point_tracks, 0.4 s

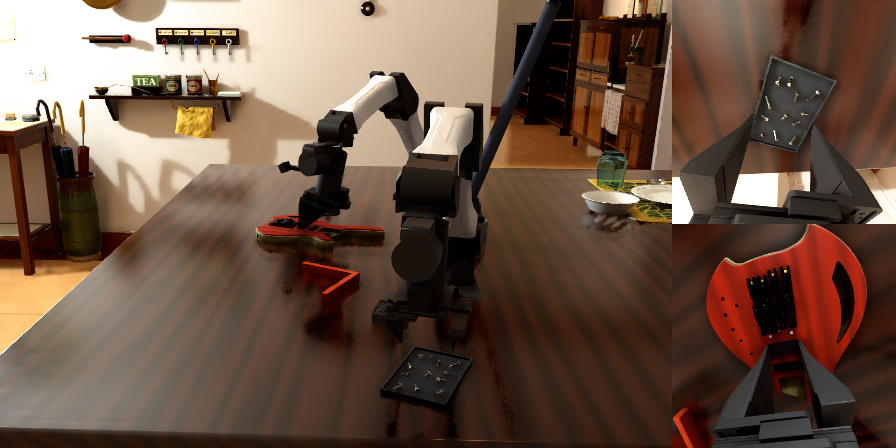R -77 -5 1650, -19 92 34, 39 -25 89, 38. L 135 169 996, 0 96 29, 95 9 -29, 75. Camera 1262, 1 -96 -28
0: (312.3, 174.8, 1.609)
1: (298.3, 224.0, 1.624)
2: (308.4, 218.2, 1.676)
10: (429.8, 261.3, 0.960)
11: (458.8, 341.9, 0.982)
12: (395.0, 333.1, 1.009)

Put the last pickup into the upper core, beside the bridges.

0: (311.1, 174.7, 1.609)
1: (298.5, 224.0, 1.626)
2: (308.0, 218.4, 1.674)
10: (429.8, 261.2, 0.960)
11: (458.8, 341.9, 0.982)
12: (395.0, 333.1, 1.009)
